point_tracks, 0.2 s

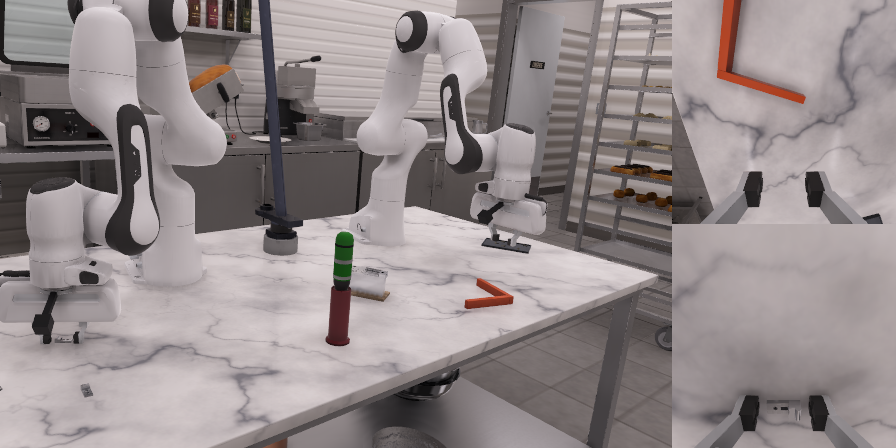R -496 204 1039, -6 97 25, -99 -2 -17, 42. L 427 37 1461, -7 97 24, -64 -23 74, 36. Camera 1257, 6 -97 -25
0: (57.5, 272.9, 1.009)
1: (79.3, 335.2, 1.044)
2: (43.0, 335.7, 1.034)
10: (509.3, 191.4, 1.432)
11: (493.4, 234.9, 1.481)
12: (512.0, 240.3, 1.440)

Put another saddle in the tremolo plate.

0: (57.4, 272.8, 1.009)
1: (67.6, 335.3, 1.041)
2: (54.9, 335.5, 1.037)
